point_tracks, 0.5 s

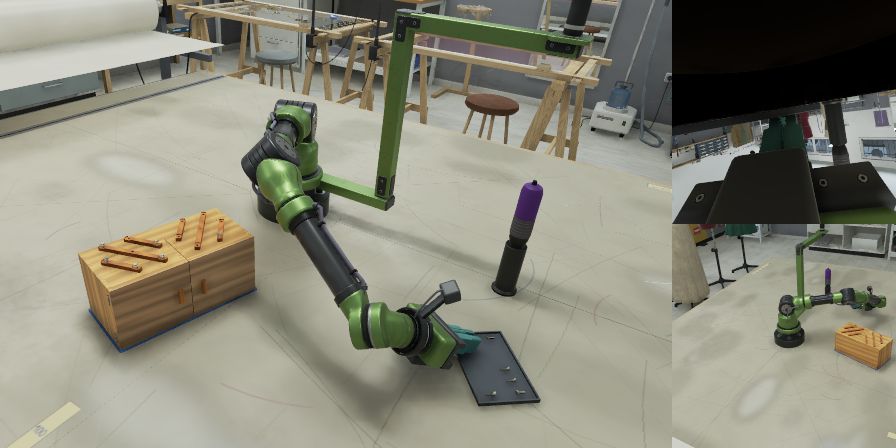R 214 190 824, 77 23 60, -45 -48 76, 6. Camera 1348, 6 -86 -51
0: (417.6, 332.4, 0.753)
1: (472.2, 345.4, 0.815)
2: (461.9, 335.0, 0.834)

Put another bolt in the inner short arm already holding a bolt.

0: (400.1, 302.8, 0.749)
1: (455.9, 325.8, 0.806)
2: (449.3, 317.7, 0.822)
